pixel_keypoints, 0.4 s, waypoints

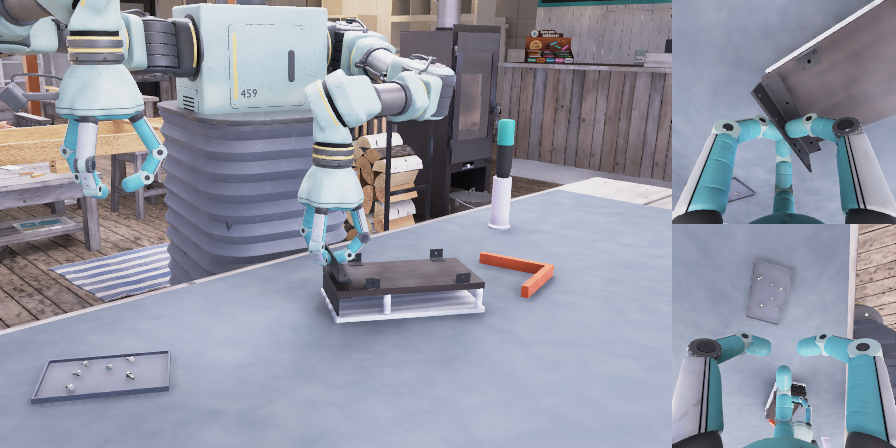R -269 -37 789, -1 96 27, 3 -27 96, 32, tips 0 -24 133, 21 12 133, -21 12 133. L -13 59 1000, -5 97 26, 98 0 20, 0, tips 0 10 132, 5 -4 132, -7 -4 131. Base. Camera 389, 1 -96 -26

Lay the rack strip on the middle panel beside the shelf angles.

R264298500266459503281445498t500500500i500500500m500500500 L496452503497568503487568504t499486488i490514488m514508487 B500500500
